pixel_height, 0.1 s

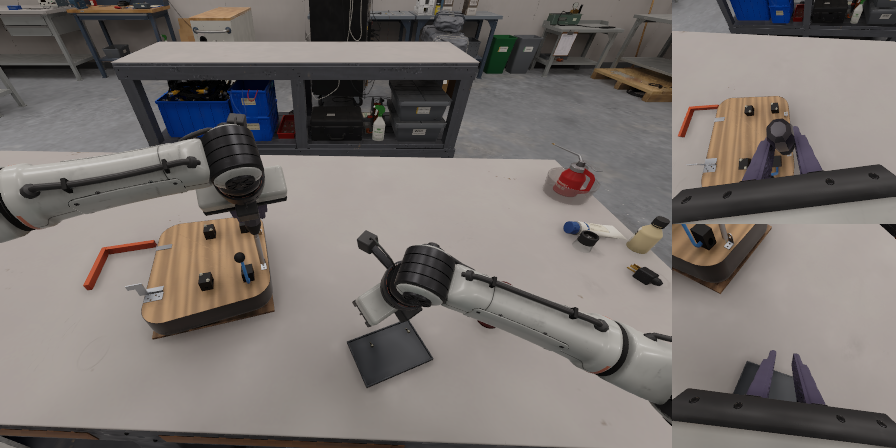R 77 518 350, -13 89 44, 84 -14 53, 30. L -172 378 467, -19 80 57, 95 0 31, 31. Base. Camera 597, 0 66 76, 100 0 0

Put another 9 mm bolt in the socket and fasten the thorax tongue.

R371320074480519504500 L250213221500500500490 B500500500
